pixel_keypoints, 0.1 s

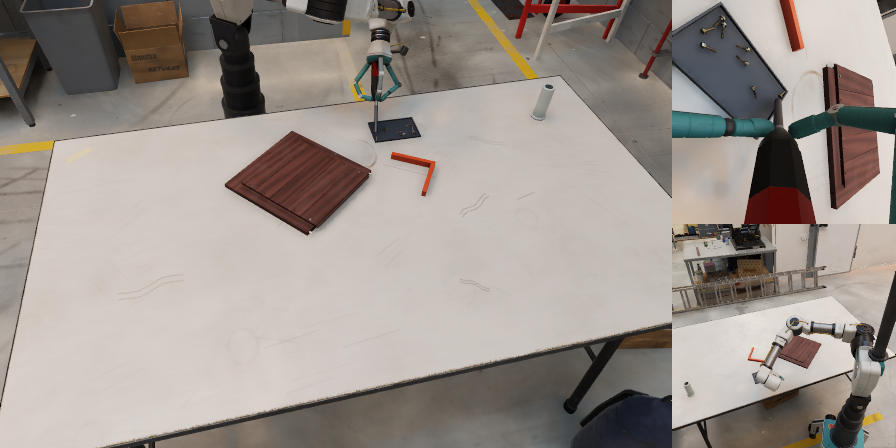R 125 -363 1581, -7 100 -3, -84 -7 -54, 17, tips 0 -16 166, 10 5 166, -15 9 167. Base. Camera 1783, 1 -66 -76

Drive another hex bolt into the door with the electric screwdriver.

R540274528542328510535324516t500514492i499498499m513484488 B500500500
